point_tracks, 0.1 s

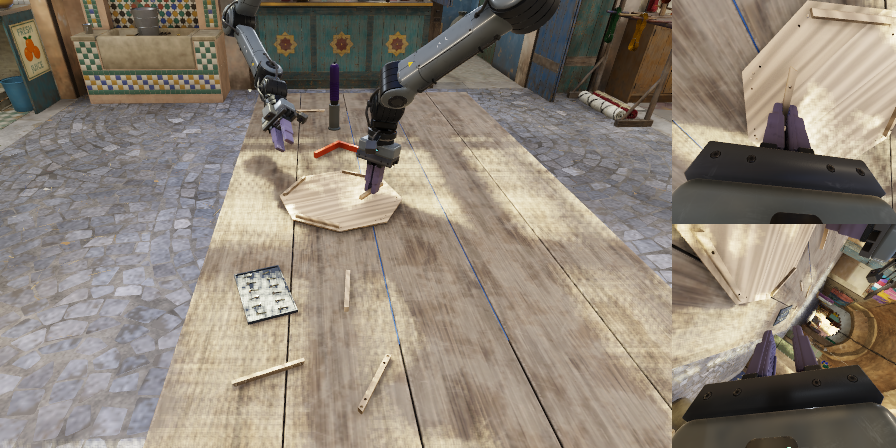R -140 -219 1189, 21 82 -52, 70 -51 -51, 27. L 92 -94 1125, -13 87 48, -84 -35 40, 8. Base. Camera 595, 1 -84 -54
0: (276.6, 111.0, 1.251)
1: (277.6, 146.9, 1.200)
2: (288.6, 136.5, 1.177)
10: (379.6, 141.1, 1.067)
11: (366.3, 184.3, 1.131)
12: (375.9, 187.8, 1.120)
base: (0.000, 0.000, 0.000)

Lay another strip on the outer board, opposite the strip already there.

0: (276.5, 111.0, 1.251)
1: (277.6, 146.9, 1.200)
2: (288.5, 136.5, 1.177)
10: (389.8, 149.6, 1.067)
11: (381.1, 192.7, 1.133)
12: (388.4, 194.5, 1.126)
